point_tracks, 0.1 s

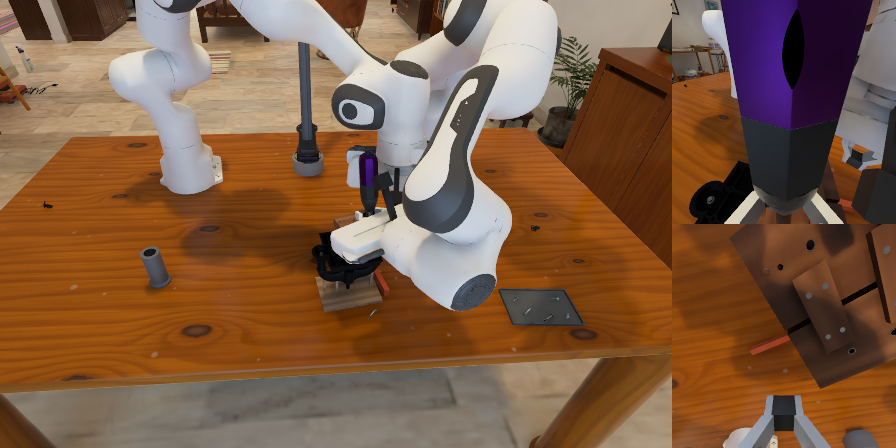R 123 -54 866, -2 77 63, -99 -8 7, 0. L 60 -20 760, -46 -41 79, 88 -35 33, 11. Camera 669, 1 -78 -63
0: (397.3, 149.6, 0.790)
1: (395.4, 198.8, 0.865)
2: (386.3, 198.1, 0.867)
10: (403.3, 240.4, 0.665)
11: (373.0, 210.1, 0.765)
12: (359.4, 215.6, 0.754)

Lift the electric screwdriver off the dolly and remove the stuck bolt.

0: (395.8, 155.3, 0.798)
1: (394.2, 203.5, 0.873)
2: (385.1, 202.9, 0.875)
10: (403.4, 240.3, 0.664)
11: (373.0, 210.1, 0.764)
12: (360.5, 215.2, 0.755)
